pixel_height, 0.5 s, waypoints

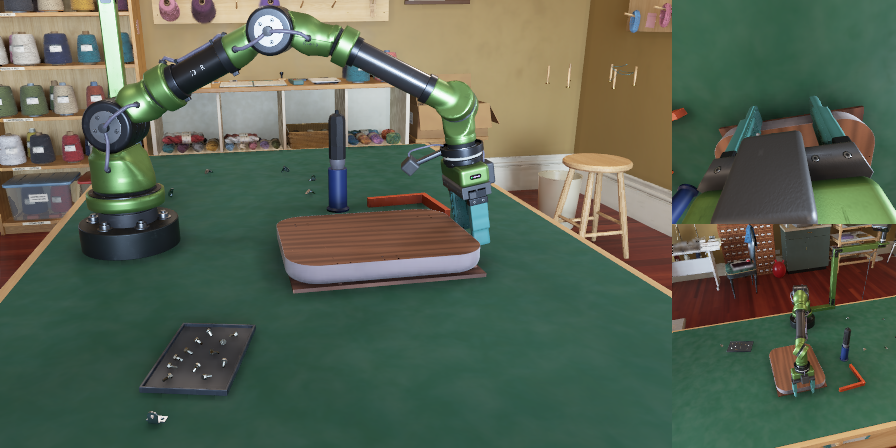R 227 340 984, 17 98 3, 17 0 -98, 70. Camera 375, 0 32 95, 100 1 0

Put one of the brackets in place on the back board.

R472224044500500500500
